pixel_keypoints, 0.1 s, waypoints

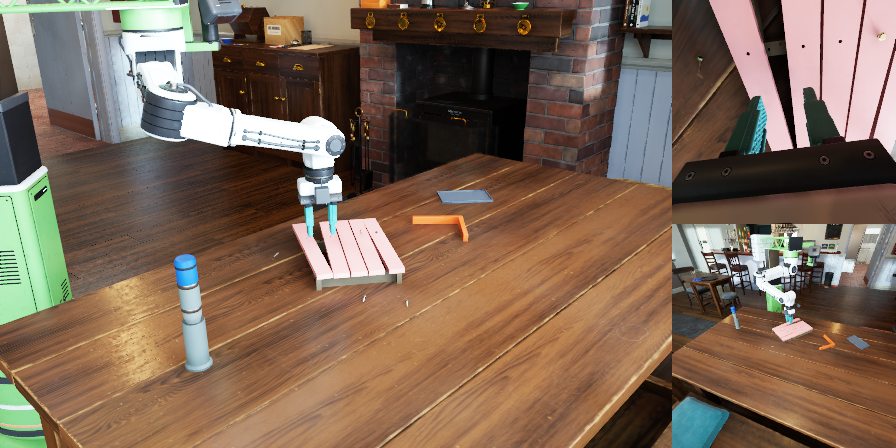R -35 12 1484, 3 93 37, 98 -9 16, 42. Base. Camera 625, -3 -93 -36

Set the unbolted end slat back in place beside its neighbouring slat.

R470433503459508502485503504 B500500500
